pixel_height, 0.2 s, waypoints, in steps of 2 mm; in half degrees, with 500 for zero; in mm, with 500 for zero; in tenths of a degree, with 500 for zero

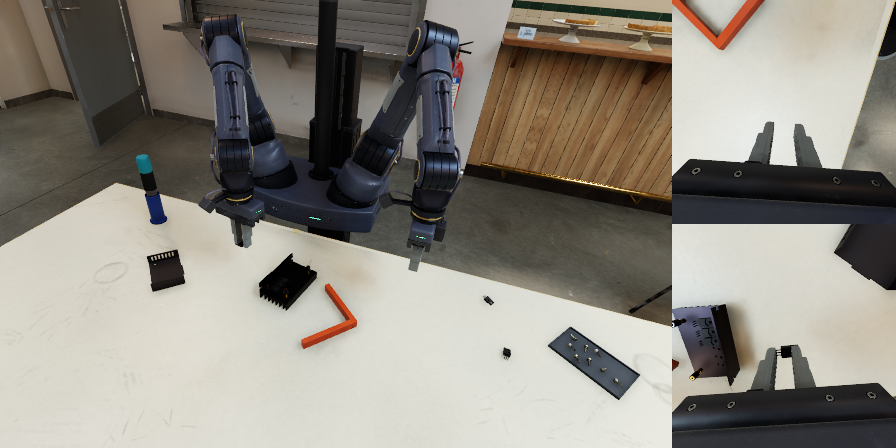R -196 567 720, -1 100 0, -88 0 48, 18. L 210 532 629, 0 100 0, 32 0 95, 24. Base. Camera 1420, 3 57 82, 100 -6 0

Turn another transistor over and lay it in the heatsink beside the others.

R246241426500500500496
